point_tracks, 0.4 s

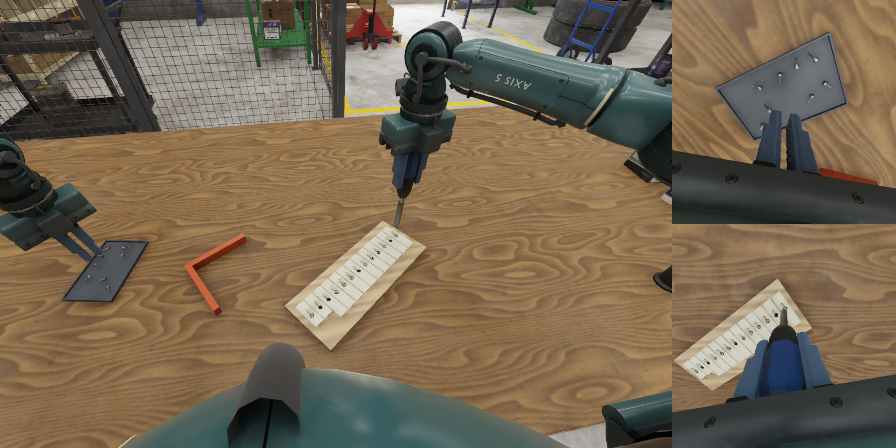R 130 -85 544, 0 70 71, 91 -29 29, 28. L -466 52 556, 9 69 72, 63 -60 49, 7. Base. Camera 503, 0 -69 -72
0: (419.0, 114.2, 0.458)
1: (394.5, 180.3, 0.537)
2: (416.7, 173.8, 0.550)
10: (35.7, 203.7, 0.470)
11: (95.7, 245.7, 0.563)
12: (80.7, 255.1, 0.550)
base: (0.000, 0.000, 0.000)

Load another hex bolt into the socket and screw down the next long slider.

0: (419.2, 113.3, 0.457)
1: (401.2, 177.7, 0.539)
2: (410.4, 175.0, 0.545)
10: (43.1, 208.4, 0.487)
11: (94.2, 247.8, 0.583)
12: (80.4, 258.5, 0.565)
